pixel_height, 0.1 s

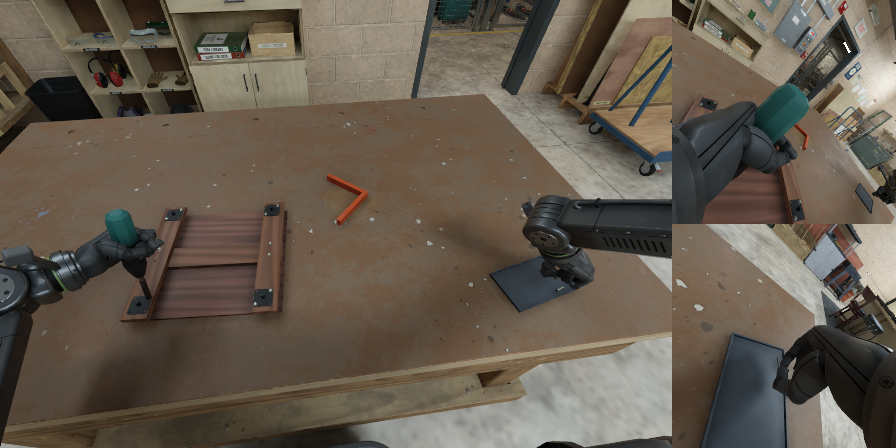R 453 551 330, 0 100 0, 99 0 -12, 0, tips 15 34 90, 16 45 91, 6 37 56, -9 35 50, -18 34 45. L -299 410 317, 98 17 11, 12 -9 -99, 0, tips 10 -38 96, 18 -23 95, 6 -33 65, -8 -32 64, -19 -31 62. Base. Camera 587, 0 76 66, 100 0 0

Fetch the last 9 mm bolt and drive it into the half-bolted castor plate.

R549278035500480500501t500502499i500498499m500500500r500500500l500500500 L180237160481499517500t506482493i505519482m500499494r500498491l501498488 B500500500
